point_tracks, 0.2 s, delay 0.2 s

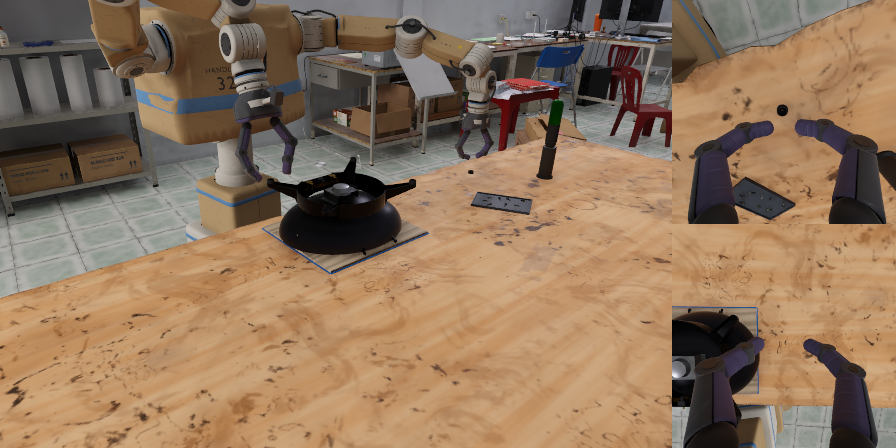R -121 -101 953, 20 97 16, -80 26 -54, 46, tips 0 -31 146, 0 31 147. L 422 -201 1561, 1 90 43, 93 -17 33, 22, tips 0 20 130, 0 -19 131. Base. Camera 542, 0 -90 -43
0: (256.2, 105.9, 0.934)
1: (285.6, 166.2, 0.971)
2: (255.2, 173.2, 0.936)
3: (0.000, -0.031, 0.146)
4: (0.000, 0.031, 0.147)
10: (475.8, 119.6, 1.510)
11: (477.2, 157.3, 1.568)
12: (465.8, 159.0, 1.554)
13: (0.000, 0.020, 0.130)
14: (0.000, -0.019, 0.131)
base: (0.000, 0.000, 0.000)

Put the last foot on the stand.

0: (256.1, 105.8, 0.934)
1: (285.7, 166.1, 0.971)
2: (255.3, 173.2, 0.936)
10: (474.0, 129.8, 1.520)
11: (475.3, 166.8, 1.579)
12: (464.1, 168.5, 1.565)
13: (0.000, 0.019, 0.130)
14: (0.000, -0.018, 0.131)
